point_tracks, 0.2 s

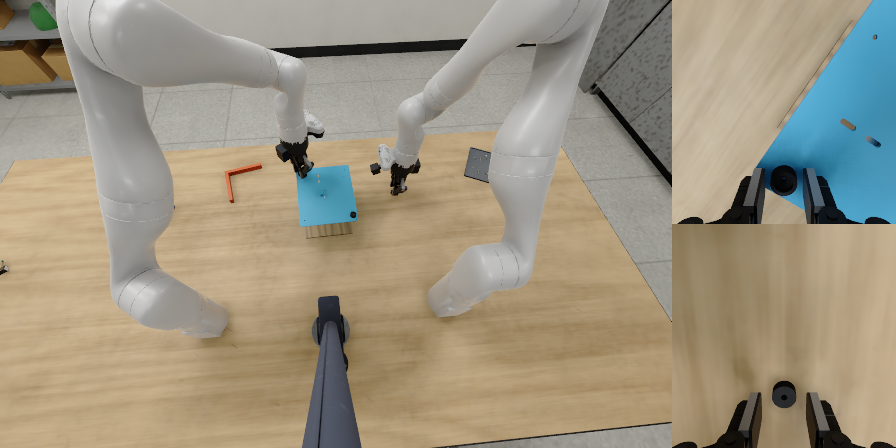R 202 -129 939, 0 47 88, -8 -88 47, 31. L -112 -170 850, 0 47 88, 65 67 -36, 26. Camera 807, 0 -47 -88
0: (401.6, 161.5, 0.833)
1: (395.5, 191.2, 0.927)
2: (392.8, 179.2, 0.951)
10: (293.4, 139.0, 0.744)
11: (303.2, 172.3, 0.841)
12: (294.1, 163.4, 0.858)

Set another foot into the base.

0: (401.1, 163.3, 0.840)
1: (395.1, 192.6, 0.934)
2: (392.4, 180.6, 0.958)
